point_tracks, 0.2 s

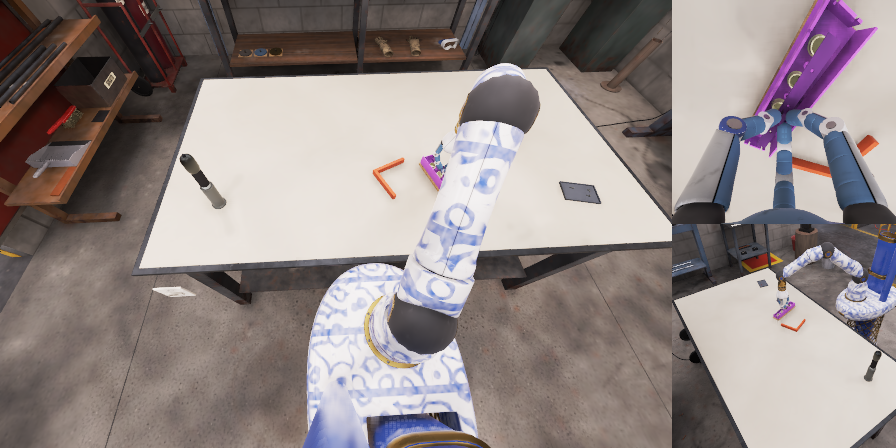R 365 -191 832, -1 47 88, -93 32 -18, 7, tips 0 -12 147, 9 6 146, -9 6 146. Base. Camera 701, 0 -48 -88
0: (458.9, 139.0, 0.726)
1: (446.4, 165.4, 0.834)
2: (439.7, 167.6, 0.830)
3: (0.000, -0.012, 0.147)
4: (0.009, 0.006, 0.146)
5: (-0.009, 0.006, 0.146)
base: (0.000, 0.000, 0.000)

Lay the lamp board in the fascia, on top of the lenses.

0: (456.6, 141.7, 0.737)
1: (444.3, 167.9, 0.843)
2: (439.3, 169.6, 0.840)
3: (0.000, -0.008, 0.146)
4: (0.009, 0.004, 0.146)
5: (-0.009, 0.004, 0.146)
